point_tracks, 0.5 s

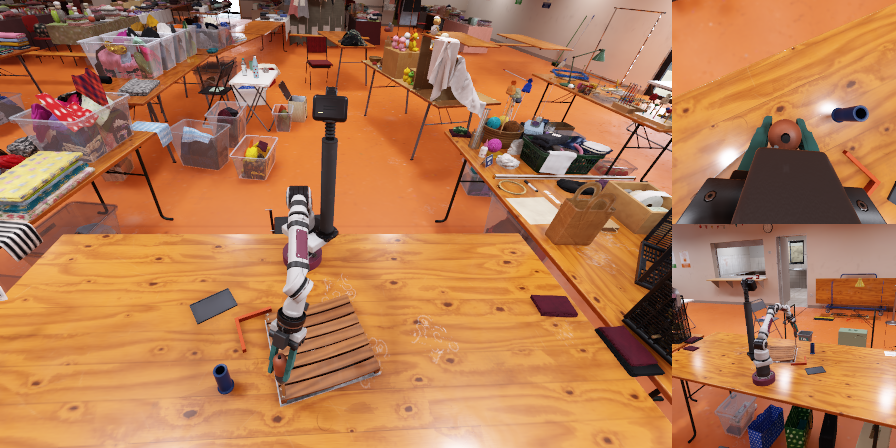R -144 373 785, -23 94 27, -89 -31 32, 34. Camera 979, 5 -78 -62
0: (287.1, 330.7, 0.752)
1: (287.1, 375.7, 0.776)
2: (269.2, 365.7, 0.793)

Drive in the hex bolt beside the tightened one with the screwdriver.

0: (285.0, 324.2, 0.757)
1: (279.4, 366.0, 0.786)
2: (272.8, 362.3, 0.793)
